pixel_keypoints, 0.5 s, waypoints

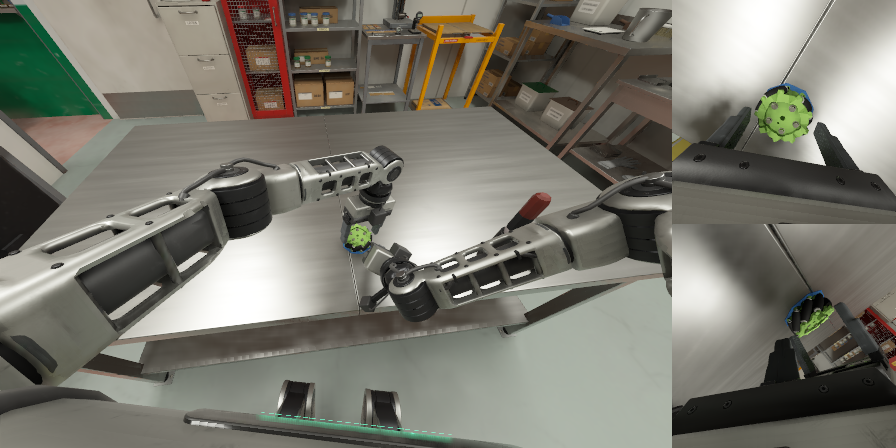R 111 66 555, -4 -22 97, -88 -45 -14, 0. L 65 25 600, -15 69 71, 89 -22 41, 88. Base. Head 5 50. Camera 516, 0 -64 -77

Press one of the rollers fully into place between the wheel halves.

R554560561544534549538529549 L535461500
